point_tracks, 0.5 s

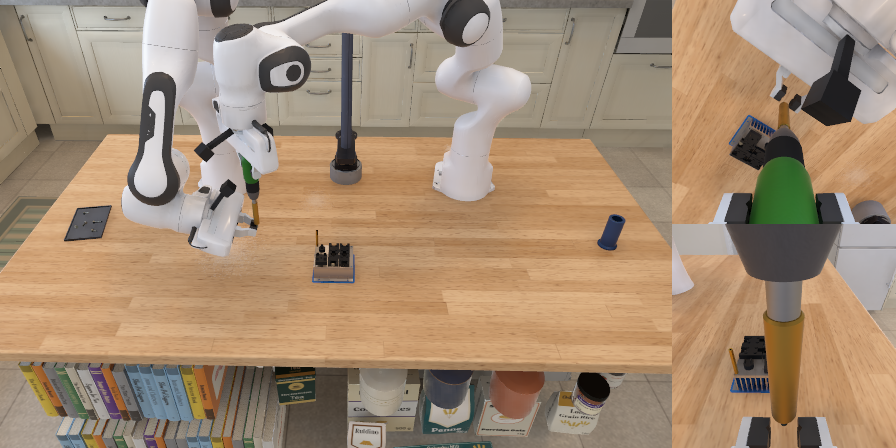R -192 7 1206, 97 20 12, -2 61 -79, 15. L -180 -119 1109, 0 79 61, -56 -50 66, 35. Camera 894, 0 -79 -61
0: (198.5, 215.5, 1.191)
1: (252.3, 221.5, 1.220)
2: (250.0, 230.8, 1.192)
10: (243.2, 113.7, 1.036)
11: (243.6, 160.7, 1.127)
12: (255.3, 172.0, 1.091)

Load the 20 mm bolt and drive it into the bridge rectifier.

0: (195.9, 215.3, 1.192)
1: (249.7, 221.5, 1.220)
2: (247.5, 230.3, 1.194)
10: (243.8, 110.9, 1.032)
11: (247.9, 161.7, 1.112)
12: (252.2, 165.8, 1.099)
